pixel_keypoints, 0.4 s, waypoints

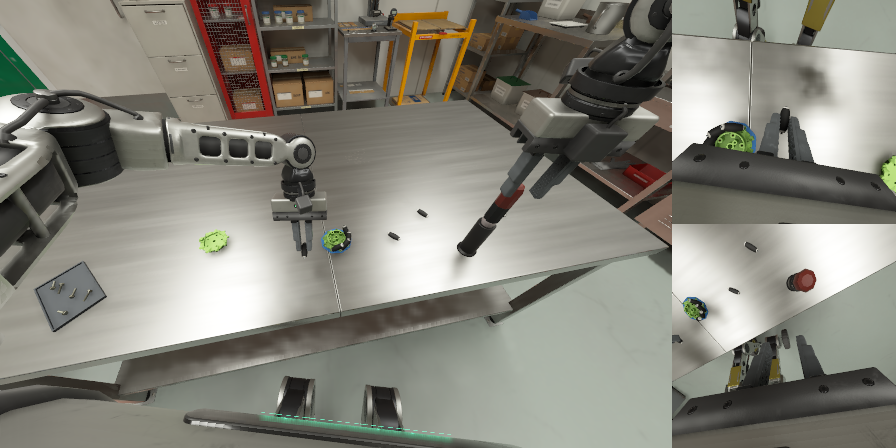R 290 -55 345, 0 64 77, 100 7 -6, 34. L -74 48 518, 1 89 46, -100 2 -1, 13. Base. Head 5 50. Camera 499, 0 -64 -77

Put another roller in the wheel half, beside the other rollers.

R754324499 L477456475468518520476526502 B500500500
